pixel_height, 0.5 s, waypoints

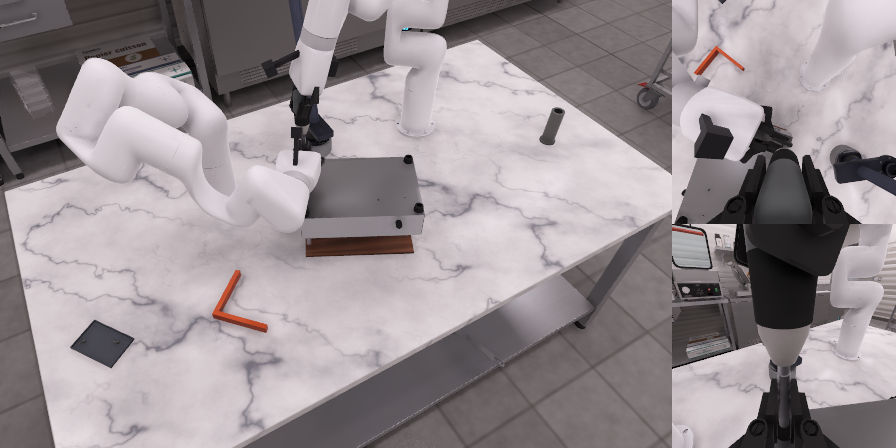R -80 832 975, 8 17 98, 100 0 -8, 10. L -79 707 988, -27 96 -10, -36 0 93, 36. Camera 1049, 0 75 66, 100 0 0

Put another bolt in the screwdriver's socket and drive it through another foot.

R302149218500500500490 L300103344500500500490
